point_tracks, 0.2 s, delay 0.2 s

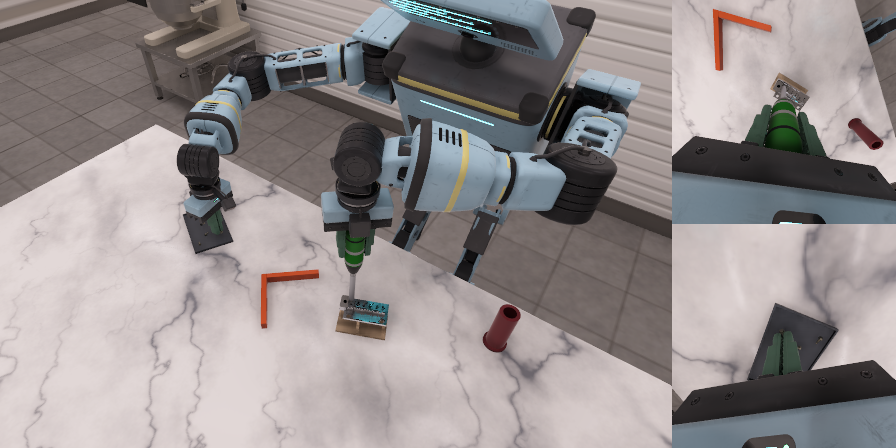R -299 10 1069, -1 70 71, -48 62 -62, 2. L 33 44 764, -1 70 72, 99 -8 8, 35. Base. Camera 798, 1 -70 -71
0: (206.0, 190.8, 0.984)
1: (218.8, 224.3, 1.076)
2: (213.1, 229.7, 1.062)
10: (356.2, 198.1, 0.678)
11: (368.4, 246.3, 0.766)
12: (338.0, 248.8, 0.762)
base: (0.000, 0.000, 0.000)

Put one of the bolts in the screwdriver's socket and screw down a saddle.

0: (206.1, 190.7, 0.984)
1: (218.6, 224.4, 1.075)
2: (213.3, 229.4, 1.063)
10: (357.2, 198.4, 0.678)
11: (359.7, 247.3, 0.765)
12: (348.6, 248.2, 0.763)
